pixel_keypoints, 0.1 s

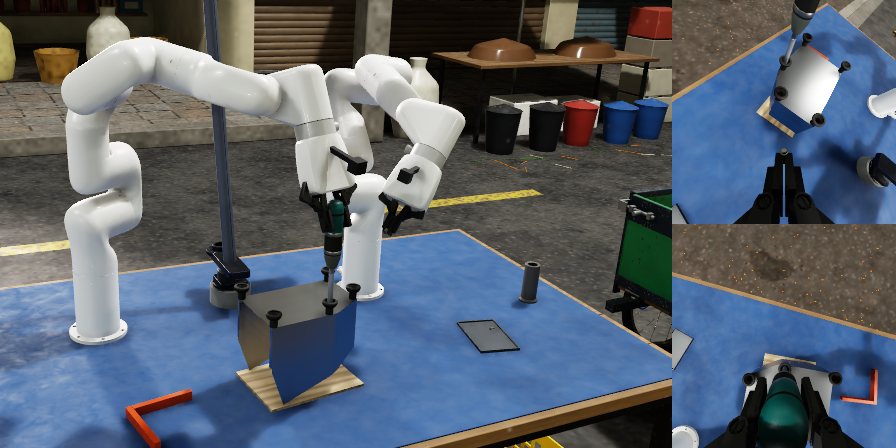R -3 -14 1526, 22 97 5, -74 20 -64, 34. L 118 -1 1738, -48 86 -17, -86 -42 29, 2. Camera 882, 5 -94 -34

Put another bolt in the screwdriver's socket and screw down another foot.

R483394500501486493494489507 L568424495538493493544496492
